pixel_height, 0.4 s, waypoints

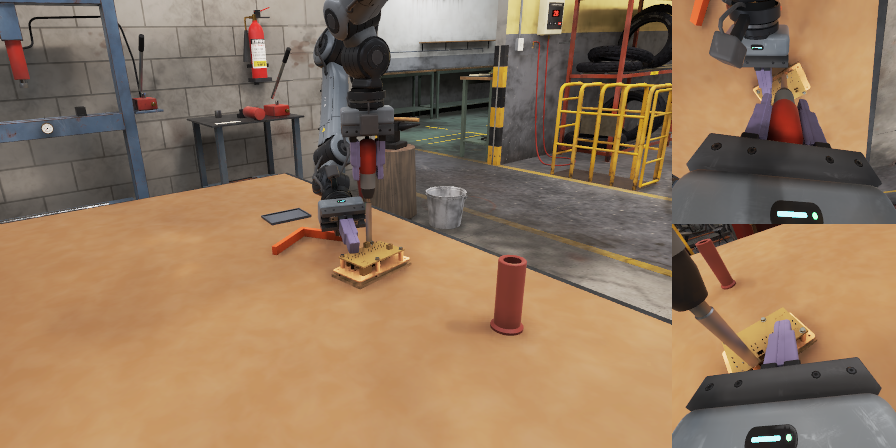R 18 345 850, 20 35 -91, -98 0 -22, 0. L 52 211 886, 0 100 0, 100 0 4, 35. Base. Camera 400, -1 33 94, 100 4 0

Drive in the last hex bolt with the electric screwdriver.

R354246048503500500501 L369175181500500499466 B500500500
